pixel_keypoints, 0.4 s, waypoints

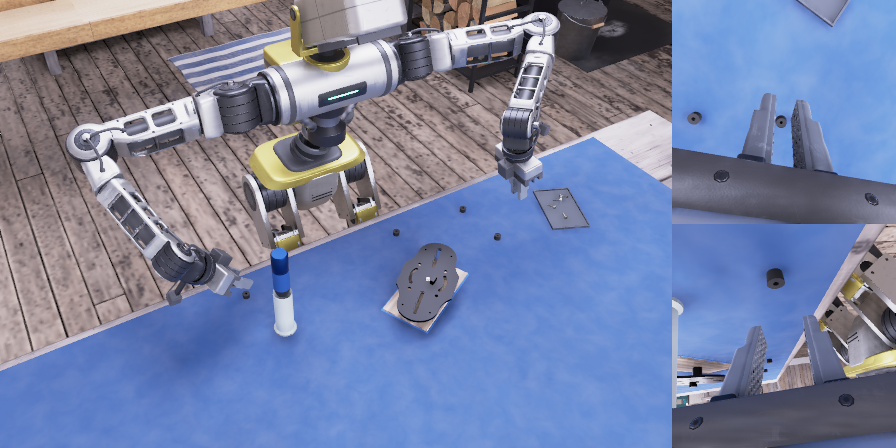R -204 116 1393, 48 22 85, -71 -48 52, 33. L 427 -77 1520, 22 64 74, 44 61 -66, 15. Base. Camera 1854, 0 -74 -68

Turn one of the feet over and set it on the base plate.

R368582520412604517398585517 L680394500 B500500500
